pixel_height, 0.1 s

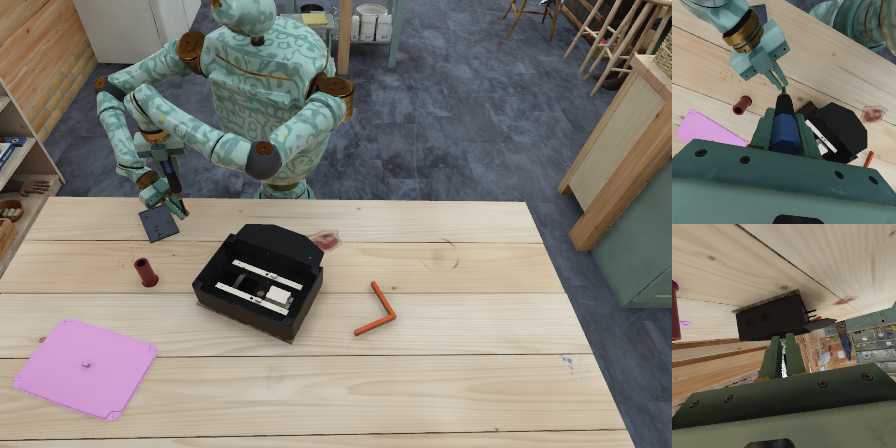R -421 948 837, 72 51 -47, 54 0 84, 8. L -410 768 828, 0 100 2, 98 0 20, 27. Base. Camera 1083, 3 76 65, 100 -4 0

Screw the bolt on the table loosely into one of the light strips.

R180211139500500500501 L172170323500484500473
